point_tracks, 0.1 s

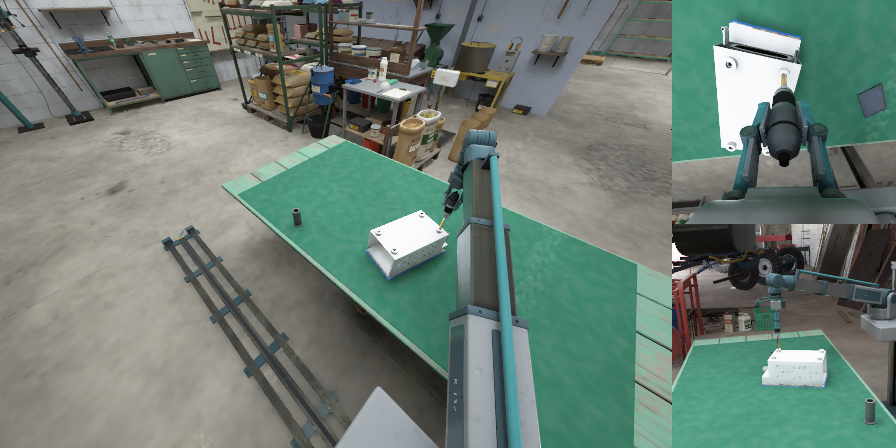R 418 -74 811, 2 70 71, 67 52 -54, 29. Base. Head 44 46. Camera 811, 0 -70 -72
0: (463.1, 174.1, 0.726)
1: (444.1, 199.4, 0.824)
2: (457.0, 205.8, 0.798)
base: (0.000, 0.000, 0.000)
head: (0.762, 0.802)

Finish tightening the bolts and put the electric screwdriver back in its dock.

0: (462.7, 174.9, 0.728)
1: (447.5, 202.0, 0.819)
2: (452.7, 204.6, 0.808)
